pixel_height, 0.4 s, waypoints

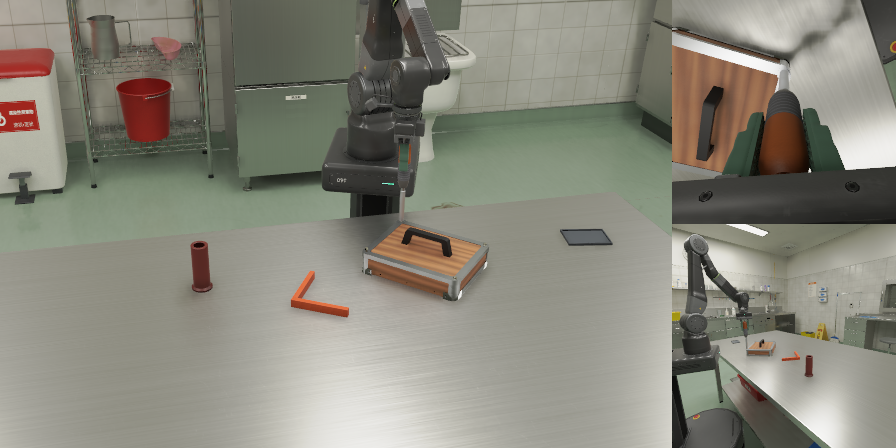R 179 789 1816, 1 100 -1, 17 1 99, 30. Base. Camera 1005, 1 47 88, 100 -1 0

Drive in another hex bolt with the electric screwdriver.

R403163213500500500470 B500500500
